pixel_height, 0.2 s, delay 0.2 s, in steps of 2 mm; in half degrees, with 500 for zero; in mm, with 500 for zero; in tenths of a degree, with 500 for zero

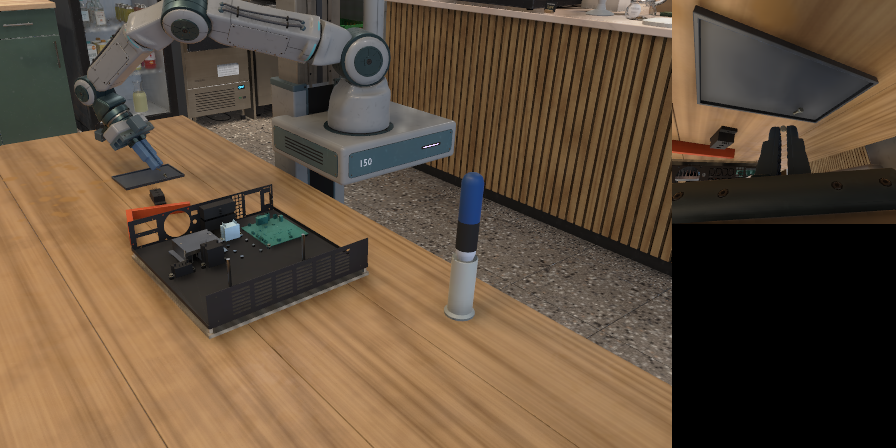R -434 501 1376, 62 74 -26, 38 1 93, 6. Base. Camera 1304, 0 43 90, 100 0 0

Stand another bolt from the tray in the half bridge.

R154163402505450526494 B500500500
